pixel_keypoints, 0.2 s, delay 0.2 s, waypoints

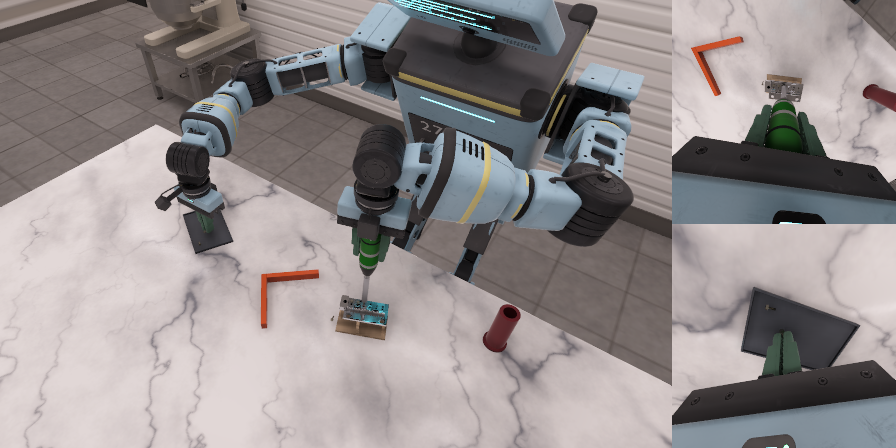R -324 6 1075, -1 70 71, -84 -39 37, 2. L 60 48 760, -1 70 72, 95 22 -20, 35. Base. Camera 798, 1 -70 -71

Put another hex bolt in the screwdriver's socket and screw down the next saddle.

R361448500374504501370501499 L539467503539542508528538498 B500500500
